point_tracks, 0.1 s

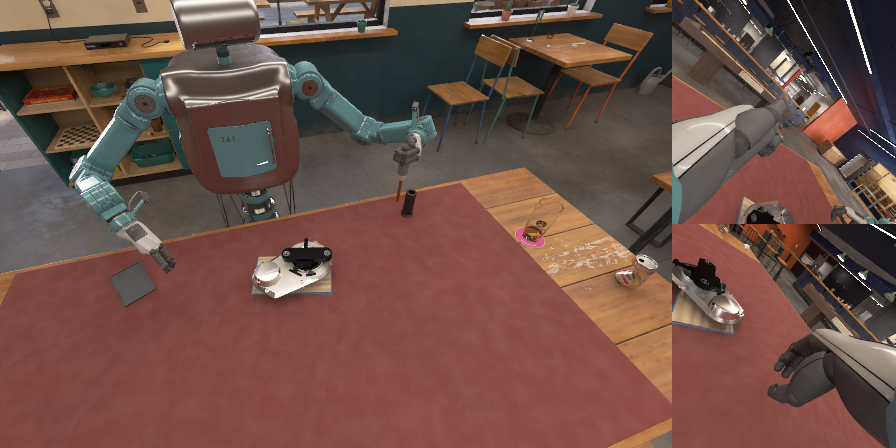R -472 110 865, 12 74 66, 76 36 -54, 20, tips 15 29 125, 24 64 125, 6 65 125. L 142 -194 871, -92 27 -27, -38 -66 65, 0, tips 66 -95 80, 22 -47 80, 5 -48 79. Base. Camera 850, 1 -70 -71
0: (141.1, 231.4, 0.785)
1: (161.0, 259.6, 0.876)
2: (167.7, 265.9, 0.854)
3: (0.015, 0.029, 0.125)
4: (0.024, 0.064, 0.125)
5: (0.006, 0.065, 0.125)
10: (422.5, 145.0, 0.904)
11: (384.3, 151.7, 0.878)
12: (387.8, 155.3, 0.865)
13: (0.066, -0.095, 0.080)
14: (0.022, -0.047, 0.080)
15: (0.005, -0.048, 0.079)
base: (0.000, 0.000, 0.000)

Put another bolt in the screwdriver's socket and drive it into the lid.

0: (141.9, 230.4, 0.786)
1: (161.5, 258.8, 0.876)
2: (168.3, 265.1, 0.854)
4: (0.023, 0.064, 0.125)
10: (423.0, 144.5, 0.906)
11: (384.8, 151.3, 0.879)
12: (388.4, 154.9, 0.866)
13: (0.064, -0.096, 0.080)
14: (0.022, -0.047, 0.076)
15: (0.005, -0.048, 0.076)
base: (-0.001, 0.002, 0.001)
